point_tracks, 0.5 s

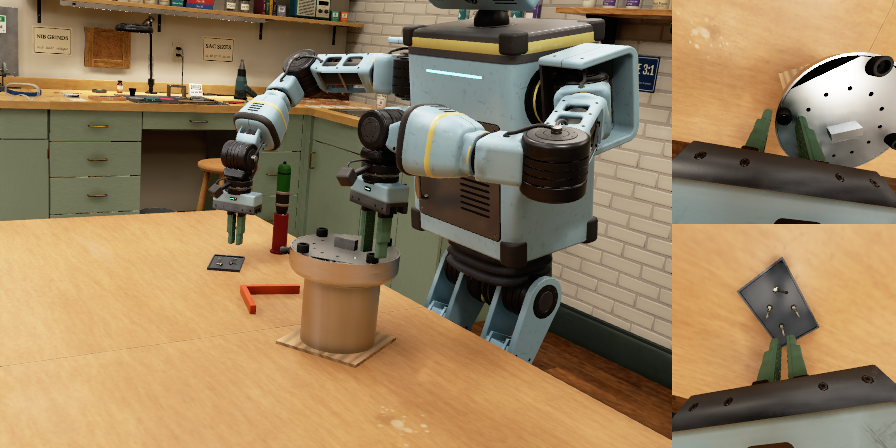R -249 37 1934, -8 97 24, -94 -16 30, 10. L 66 42 1371, -8 97 23, -52 -24 82, 34. Base. Camera 572, 8 -97 -24
0: (237.0, 190.7, 1.905)
1: (239.9, 239.1, 1.930)
2: (229.0, 237.1, 1.939)
10: (379.1, 179.6, 1.343)
11: (364.2, 242.9, 1.393)
12: (381.5, 251.0, 1.349)
base: (0.000, 0.000, 0.000)

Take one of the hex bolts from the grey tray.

0: (237.0, 190.7, 1.905)
1: (239.9, 239.1, 1.930)
2: (228.9, 237.1, 1.939)
10: (380.2, 168.4, 1.338)
11: (365.2, 232.3, 1.388)
12: (382.5, 240.1, 1.344)
